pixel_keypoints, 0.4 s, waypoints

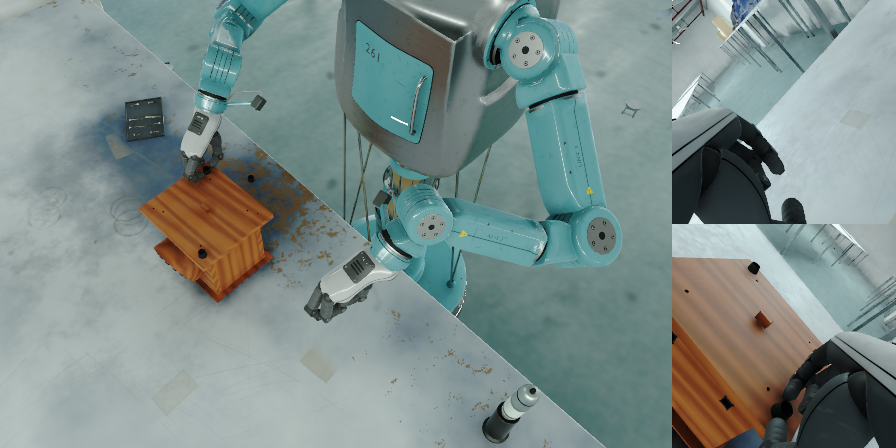R -268 -106 1171, -3 62 78, -54 65 -54, 11, tips 18 29 106, 18 66 108, 6 43 72. L 0 138 898, -14 66 74, 83 -33 45, 15, tips 17 -26 106, 18 -68 108, 6 -44 74. Base. Camera 1042, 1 -59 -80

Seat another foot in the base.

R361356498376414500365429497t500498500i500502500m500500502 L511561500509621501489636499t500500500i500501500
